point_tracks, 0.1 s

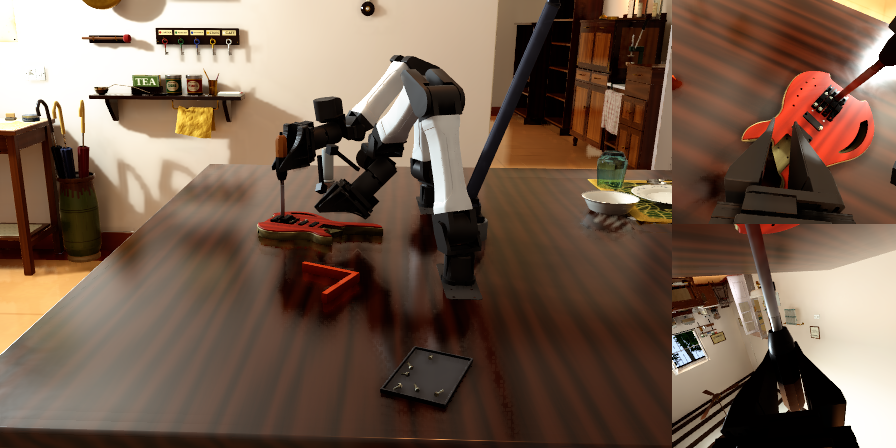R -140 -139 1666, -72 31 -61, 68 22 -69, 27. L -38 -42 1625, -72 70 2, -22 -25 94, 24. Camera 1262, 1 -96 -28
0: (314.6, 154.5, 1.740)
1: (272.7, 165.2, 1.683)
2: (284.6, 168.3, 1.650)
10: (354.8, 170.8, 1.623)
11: (317.4, 203.4, 1.646)
12: (321.0, 207.5, 1.605)

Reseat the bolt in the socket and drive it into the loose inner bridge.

0: (314.7, 152.6, 1.738)
1: (274.0, 163.5, 1.678)
2: (283.4, 166.0, 1.652)
10: (354.7, 170.7, 1.623)
11: (317.4, 203.4, 1.646)
12: (321.0, 207.5, 1.604)
